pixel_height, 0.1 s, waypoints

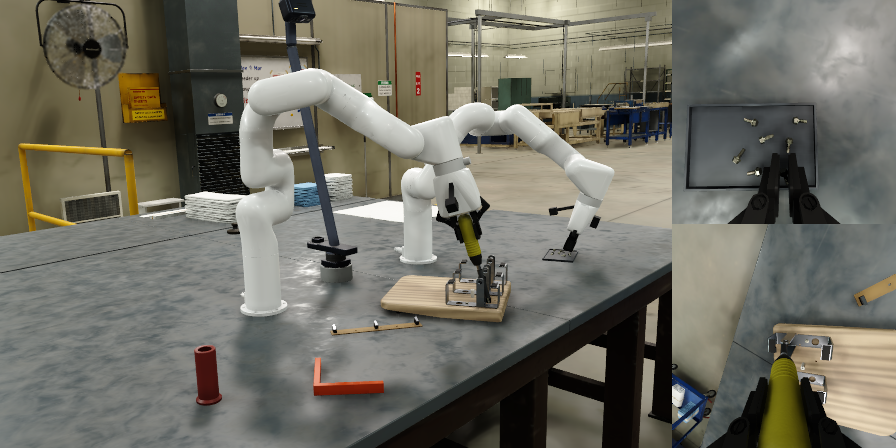R 309 318 1482, 26 96 -10, -90 28 34, 33. L 777 500 2058, -30 94 16, 46 0 89, 8. Camera 538, -1 19 98, 100 4 0

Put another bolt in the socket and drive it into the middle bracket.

R467230220501500500467 L568241044500527500497
